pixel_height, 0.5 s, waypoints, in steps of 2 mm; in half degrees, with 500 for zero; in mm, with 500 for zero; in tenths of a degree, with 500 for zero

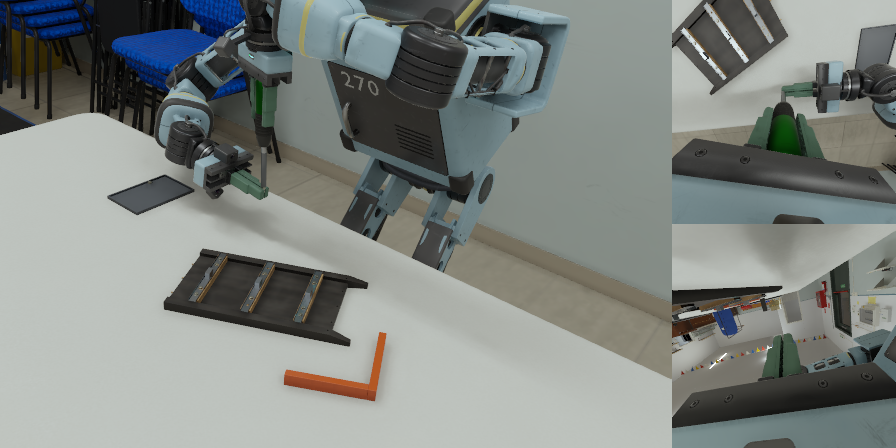R -94 608 1155, 78 14 -61, 62 0 79, 2. L -92 454 1147, 0 100 0, -53 0 85, 31. Base. Camera 1461, 4 50 87, 100 -8 0

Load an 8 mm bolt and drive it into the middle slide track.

R259190427500500500498 L262119500500500500469
